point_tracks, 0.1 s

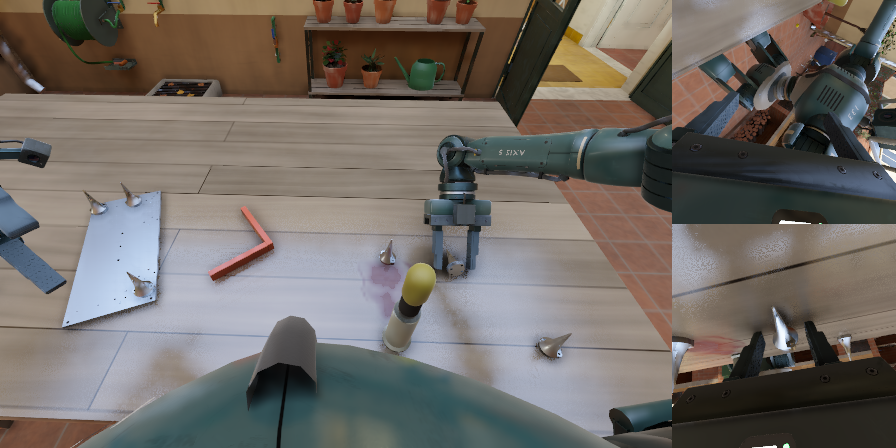R 229 75 568, -1 100 8, 100 1 -1, 52. L -296 31 288, 77 64 -1, 45 -55 -71, 110. Base. Camera 494, 0 -66 -75
0: (455.8, 199.3, 0.559)
1: (434.6, 261.5, 0.569)
2: (472.1, 261.8, 0.568)
10: (-58.8, 175.9, 0.290)
11: (11.7, 217.3, 0.242)
12: (49.0, 281.4, 0.334)
base: (0.000, 0.000, 0.000)

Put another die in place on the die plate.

0: (455.8, 199.3, 0.559)
1: (436.4, 261.5, 0.569)
2: (470.3, 261.7, 0.568)
10: (-58.3, 176.1, 0.290)
11: (12.2, 217.5, 0.243)
12: (49.4, 281.6, 0.334)
